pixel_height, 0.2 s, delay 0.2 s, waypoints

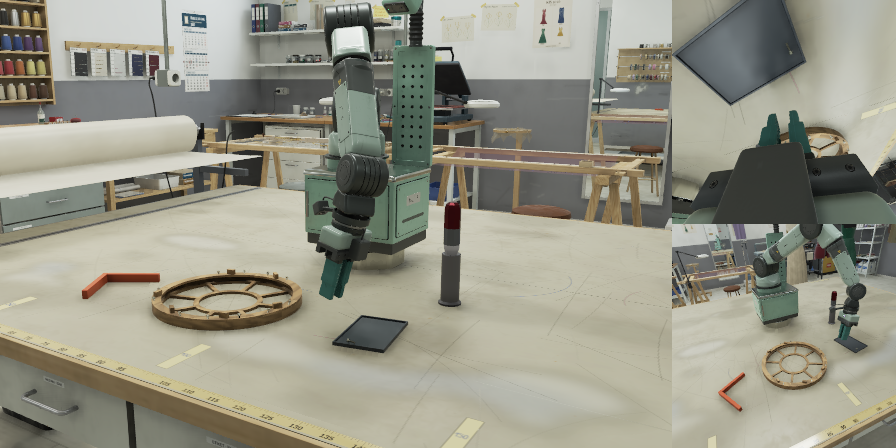R -9 387 1186, -24 97 5, -63 -12 -77, 17. Camera 465, 0 22 98, 100 0 0

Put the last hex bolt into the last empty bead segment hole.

R342307059488471485500
